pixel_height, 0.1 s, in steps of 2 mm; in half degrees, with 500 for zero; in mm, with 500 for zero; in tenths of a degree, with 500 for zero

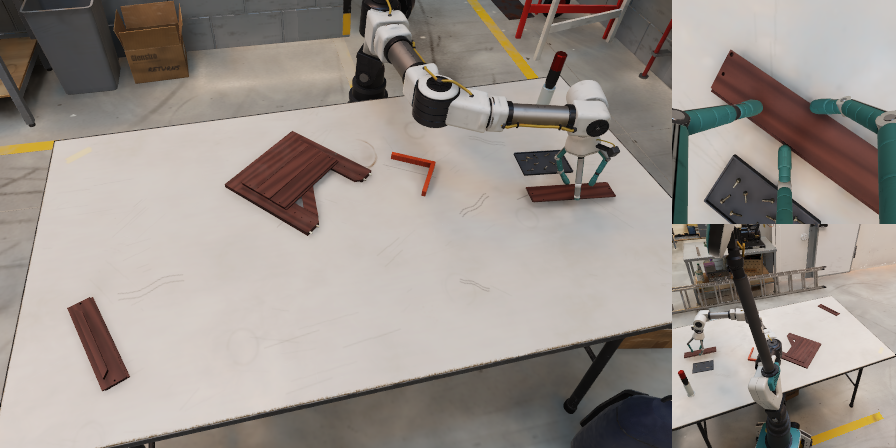R 680 985 997, 30 96 -1, -94 29 -15, 57, tips 0 -32 200, 31 20 200, -30 18 200. Base. Camera 1783, 1 76 66, 100 -1 0

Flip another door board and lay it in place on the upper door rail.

R578185400500500500484t500500500i489495498m510497499 B500500500
